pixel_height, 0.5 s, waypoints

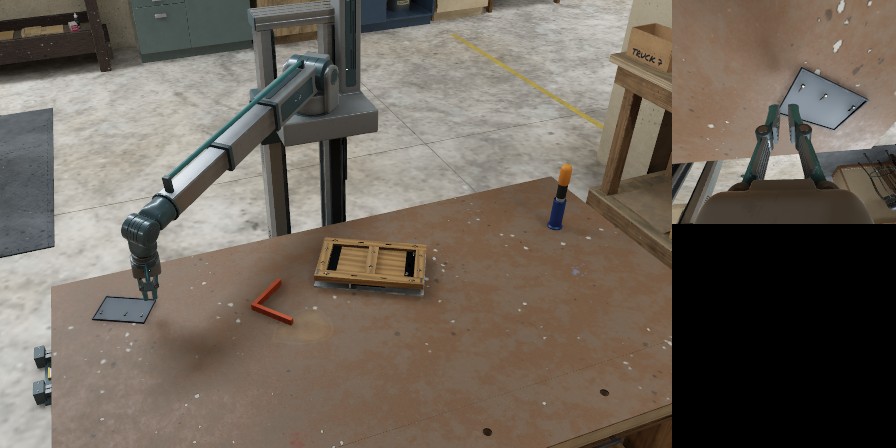R -524 1138 1348, -11 99 11, -93 -6 -35, 11. Base. Camera 1209, -1 56 83, 100 2 0

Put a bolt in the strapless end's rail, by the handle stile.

R123302051487553494500 B500500500
